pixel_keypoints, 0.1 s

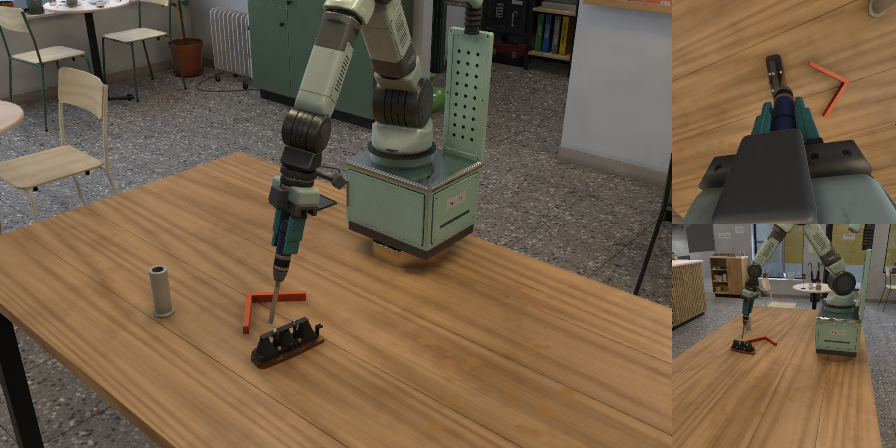R -97 38 1398, -20 94 29, -60 -35 72, 31. Camera 883, -1 -89 -45

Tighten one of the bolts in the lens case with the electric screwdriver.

R454433480452526494446521478
